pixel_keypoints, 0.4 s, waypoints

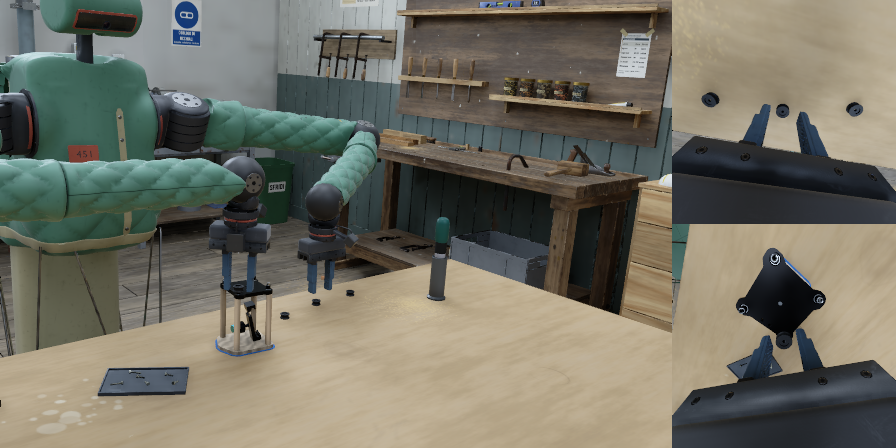R -191 118 1319, -6 97 23, 99 8 -7, 34. L -38 150 1621, -5 97 24, -77 12 -63, 38. Camera 1344, 5 -97 -24

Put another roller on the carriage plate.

R401484494387571494414575494 L482536510
